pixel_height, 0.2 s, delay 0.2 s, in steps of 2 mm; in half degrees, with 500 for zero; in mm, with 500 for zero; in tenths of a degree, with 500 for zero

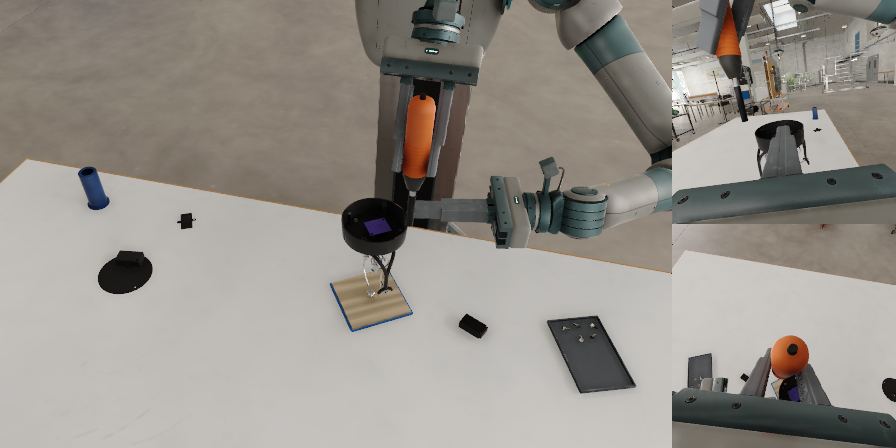R 106 495 646, -14 83 -54, -97 0 25, 36. L 137 645 724, -100 4 8, 8 0 100, 0. Base. Camera 1626, 0 68 73, 100 1 0

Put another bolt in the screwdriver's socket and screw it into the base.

R430179565499500500490 L469222483532498465500 B500500500
